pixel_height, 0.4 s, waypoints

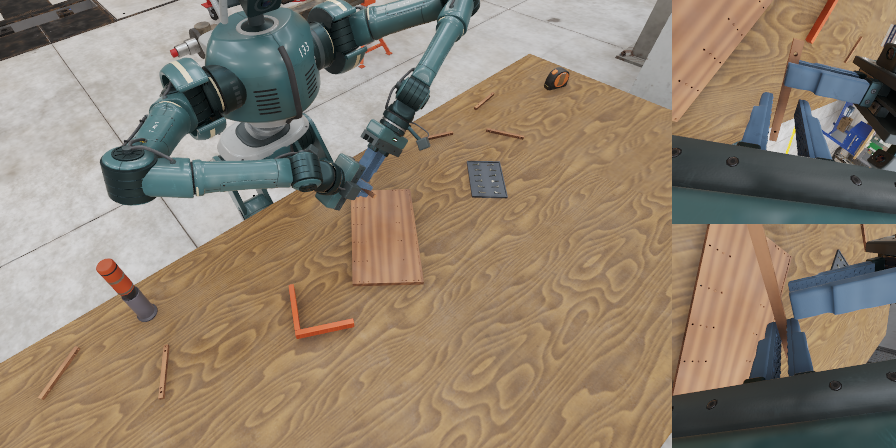R 19 674 667, 55 71 44, 56 -71 44, 8. L 18 661 704, -55 71 -44, -56 -71 -43, 24. Base. Camera 851, -5 76 64, 100 7 0

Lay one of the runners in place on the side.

R363189177500500500492 L358179179499500500500 B500500500
